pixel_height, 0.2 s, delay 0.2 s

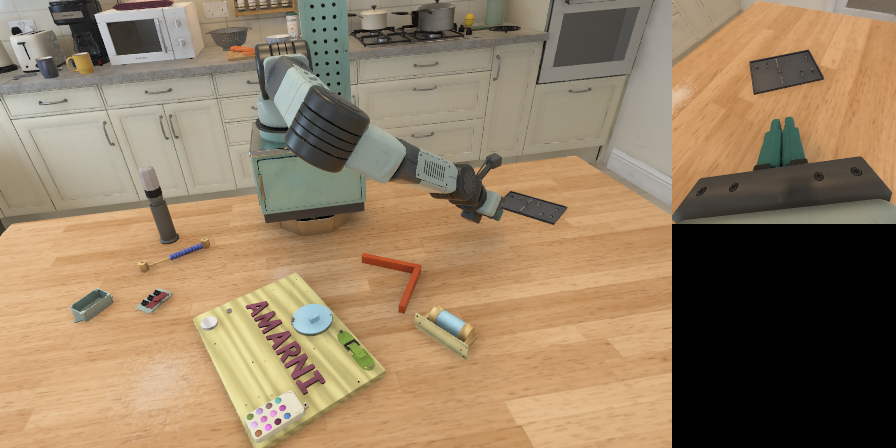R 342 529 832, 62 64 46, 65 -9 -75, 6. Camera 575, -4 54 84, 100 7 0

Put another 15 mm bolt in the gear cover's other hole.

R472230051478516516494
